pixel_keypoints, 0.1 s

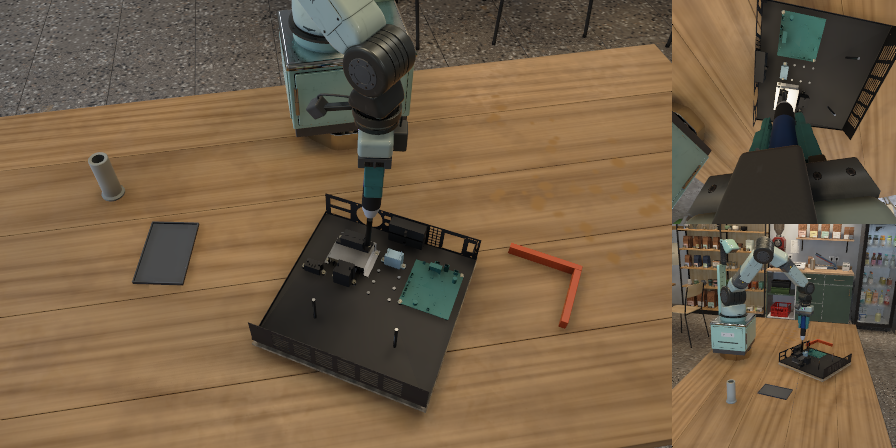R 60 -69 927, 2 64 77, -7 77 -64, 32. Camera 892, -2 -64 -76

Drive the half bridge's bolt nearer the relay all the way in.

R538348498534422495538450502
